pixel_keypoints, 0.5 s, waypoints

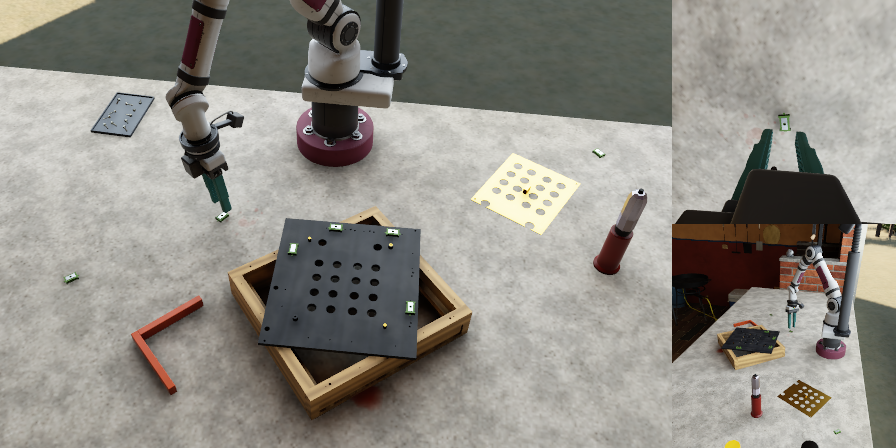R -226 -45 1300, 10 66 74, -65 -52 56, 27. Camera 966, 0 -68 -73

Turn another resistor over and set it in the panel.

R377408511393481513379468506
